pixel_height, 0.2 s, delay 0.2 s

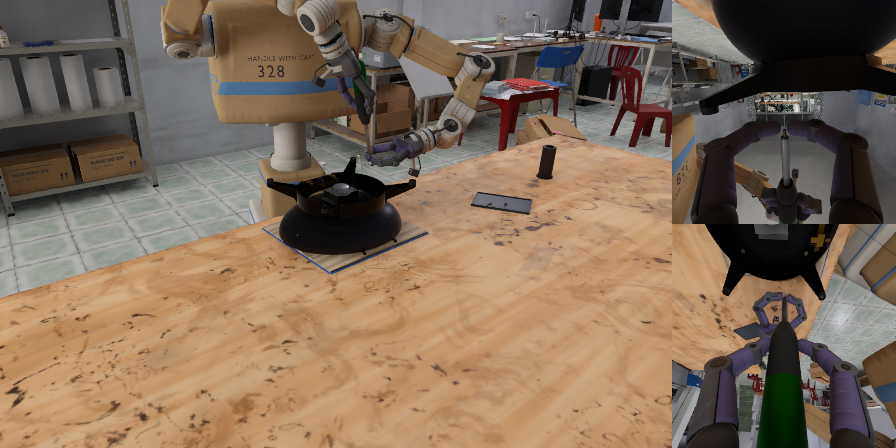R 61 264 1178, 41 87 27, -60 4 80, 26, tips 0 -22 146, 0 21 146. L 79 398 1186, -88 17 -44, 45 0 -89, 6, tips 0 11 130, 0 -11 131. Base. Camera 542, 0 43 90, 100 0 0

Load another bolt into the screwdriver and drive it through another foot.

R361100292500500500485t500528487i500461478 L368160144500500500501t500500500i500500500
